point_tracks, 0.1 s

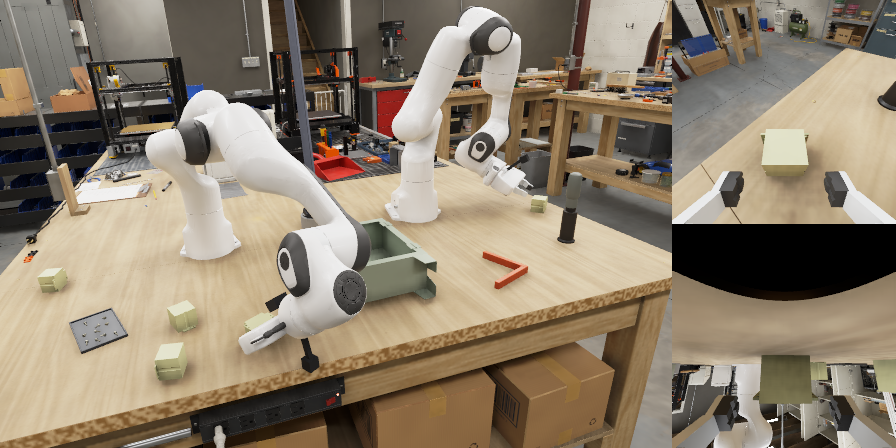R -130 215 927, -55 38 74, -68 31 -66, 76. L 678 -121 1587, 77 56 -31, -55 34 -77, 68. Camera 582, -5 -93 -37
0: (300.6, 313.2, 0.837)
1: (289.6, 316.1, 0.958)
2: (253.6, 337.4, 0.895)
10: (495.8, 171.4, 1.624)
11: (522.7, 192.5, 1.553)
12: (528.1, 185.7, 1.621)

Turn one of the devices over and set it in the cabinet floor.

0: (300.3, 313.3, 0.837)
1: (289.4, 316.2, 0.958)
2: (253.4, 337.5, 0.895)
10: (495.8, 176.5, 1.629)
11: (522.7, 197.6, 1.558)
12: (528.2, 190.6, 1.625)
